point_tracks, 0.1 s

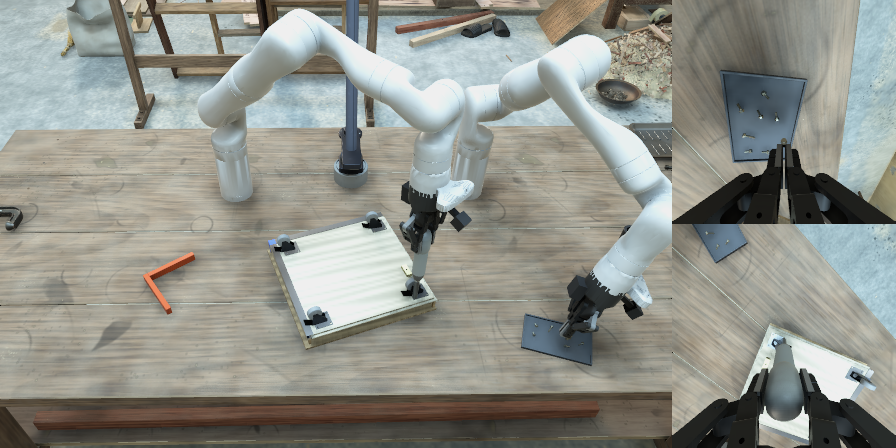R 180 30 1160, 3 74 67, -72 47 -50, 34. L 495 218 1193, -30 75 59, -18 56 -81, 2. Camera 1812, 0 -73 -69
0: (427.3, 192.1, 1.080)
1: (430.8, 231.3, 1.174)
2: (413.8, 244.2, 1.146)
10: (601.8, 287.5, 1.122)
11: (569.6, 329.9, 1.184)
12: (568.0, 322.7, 1.201)

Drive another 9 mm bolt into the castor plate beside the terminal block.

0: (426.6, 195.0, 1.086)
1: (428.8, 235.0, 1.177)
2: (414.9, 245.5, 1.154)
10: (596.9, 283.4, 1.125)
11: (563.0, 325.5, 1.184)
12: (562.9, 319.7, 1.201)
